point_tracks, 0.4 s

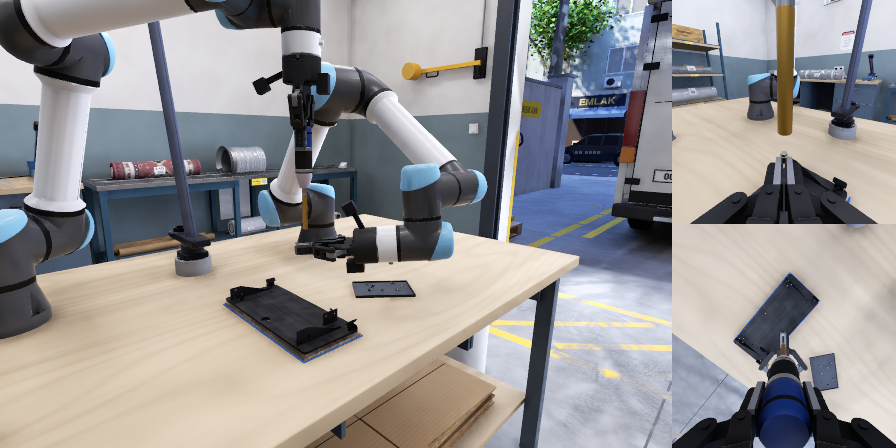R -66 -172 765, 0 97 22, 13 -22 97, 35. L -61 52 814, -99 6 15, 14 -22 97, 1. Camera 379, 0 -98 -22
0: (300.9, 72.8, 0.738)
1: (298.8, 136.7, 0.739)
2: (304.8, 136.6, 0.792)
10: (362.6, 244.7, 0.796)
11: (307.3, 246.3, 0.825)
12: (305.1, 249.1, 0.804)

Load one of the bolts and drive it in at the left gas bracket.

0: (301.0, 69.3, 0.737)
1: (299.4, 133.4, 0.742)
2: (304.4, 133.5, 0.786)
10: (361.8, 235.2, 0.792)
11: (307.6, 245.0, 0.823)
12: (305.6, 247.6, 0.804)
